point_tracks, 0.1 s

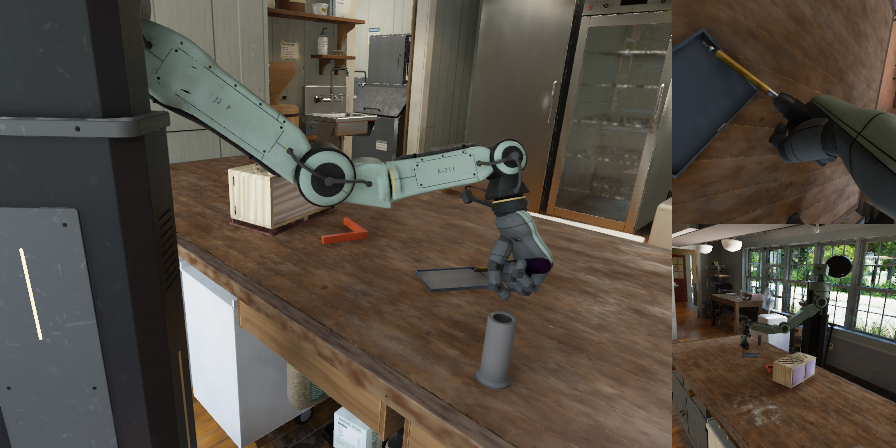R 312 142 842, -44 88 -18, 86 47 19, 0, tips 44 76 123, 27 50 77, 7 48 77, -13 45 71. Base. Camera 425, 2 -95 -32
0: (523.8, 241.9, 0.863)
1: (496.4, 296.2, 0.840)
2: (504.8, 300.8, 0.843)
3: (0.044, 0.076, 0.123)
4: (0.027, 0.050, 0.077)
5: (0.007, 0.048, 0.077)
6: (-0.013, 0.045, 0.071)
base: (0.000, 0.000, 0.000)

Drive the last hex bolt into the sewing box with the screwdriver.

0: (523.2, 242.8, 0.866)
1: (496.0, 297.1, 0.843)
2: (504.4, 301.7, 0.847)
3: (0.043, 0.078, 0.122)
4: (0.028, 0.057, 0.071)
5: (0.008, 0.050, 0.075)
6: (-0.013, 0.046, 0.070)
